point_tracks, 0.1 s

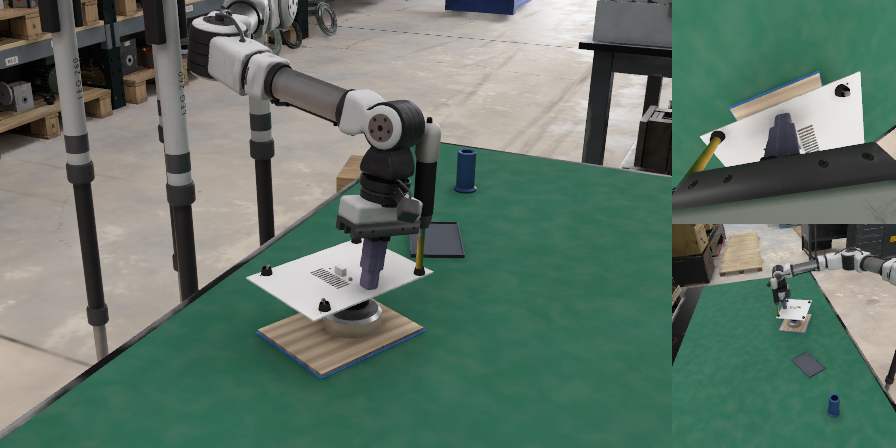R 47 79 1212, -14 94 31, -84 6 -55, 0. Base. Camera 670, -1 -92 -40
0: (381.4, 198.0, 1.174)
1: (374.2, 277.8, 1.217)
2: (362.7, 279.2, 1.206)
base: (0.000, 0.000, 0.000)

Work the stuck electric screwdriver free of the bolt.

0: (381.1, 203.0, 1.177)
1: (373.7, 282.4, 1.219)
2: (362.2, 283.8, 1.208)
